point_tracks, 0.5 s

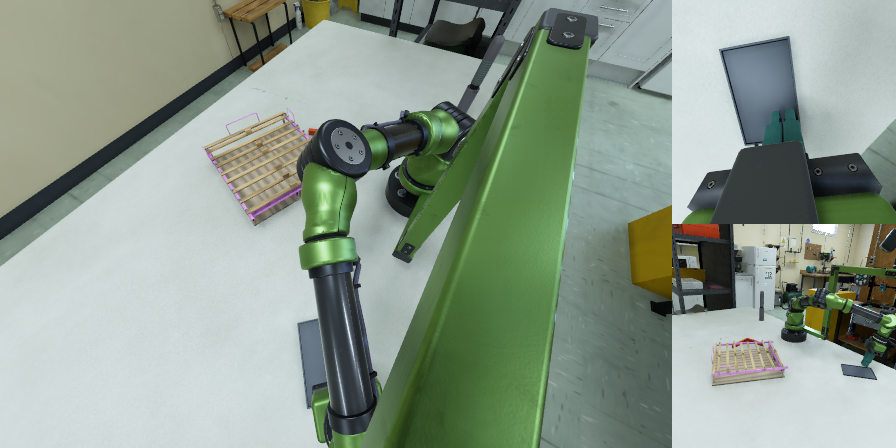R 12 274 408, -6 24 97, 97 -20 11, 6. Camera 528, 0 -47 -88
0: (349.4, 411.2, 0.291)
1: (334.3, 375.3, 0.406)
2: (348.3, 371.3, 0.409)

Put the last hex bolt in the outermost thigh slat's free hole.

0: (355.2, 391.6, 0.298)
1: (332.4, 372.2, 0.406)
2: (341.3, 360.1, 0.415)
